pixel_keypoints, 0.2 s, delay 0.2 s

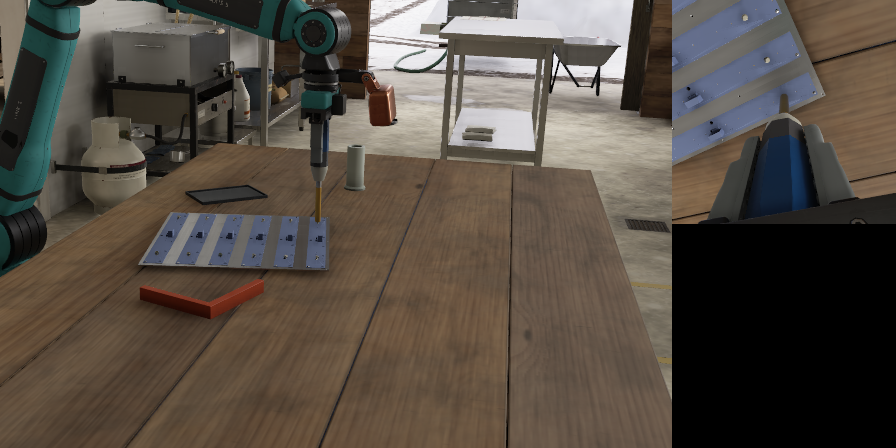R -31 -130 1686, -4 96 29, 22 -27 94, 31. Base. Camera 502, 3 -96 -29

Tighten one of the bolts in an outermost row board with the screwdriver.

R484297500481395508484391491 B500500500
